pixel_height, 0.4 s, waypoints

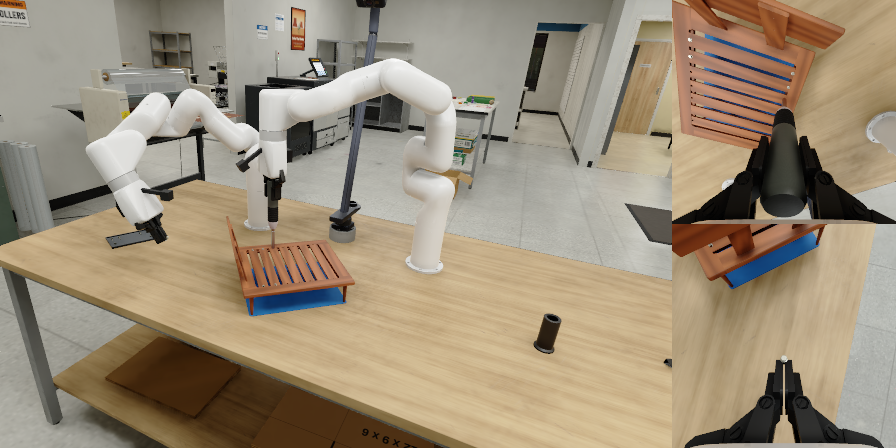R -466 487 1036, 49 87 -9, -17 0 -99, 2. L -165 381 1149, -1 100 -1, -58 0 81, 32. Camera 646, 2 38 92, 100 -5 0

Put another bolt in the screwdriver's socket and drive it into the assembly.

R157233159500500500498 L271189267500500500468
